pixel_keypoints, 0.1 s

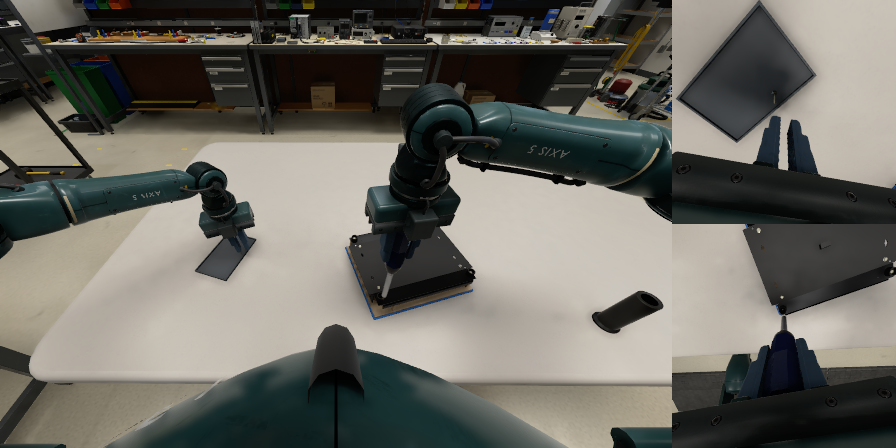R 100 45 390, 0 71 70, 99 -12 12, 29. L -248 58 630, 7 71 70, 95 -26 17, 10. Base. Head 0 45. Camera 1297, 0 -71 -71

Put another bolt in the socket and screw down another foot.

R576451498553540503565537494 L388484511409530513397535508 B500500500 E501500
